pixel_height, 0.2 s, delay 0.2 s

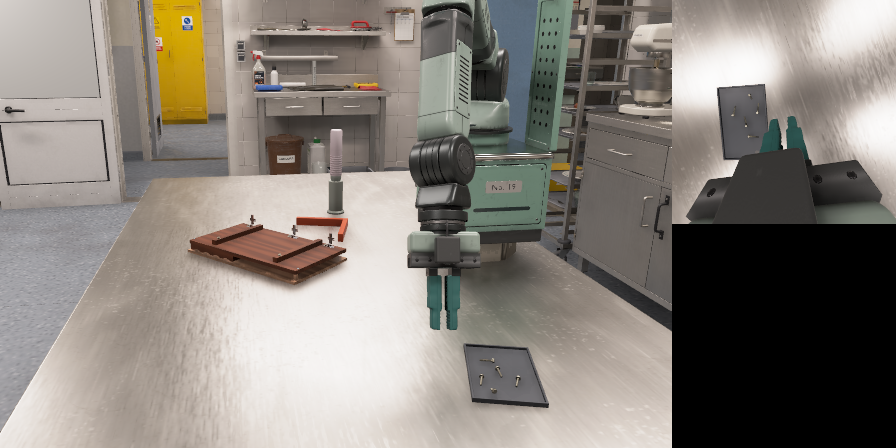R 151 366 748, -1 92 -39, -100 0 2, 12. Camera 443, 0 29 96, 100 0 0

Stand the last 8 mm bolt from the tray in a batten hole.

R489359050487514501500
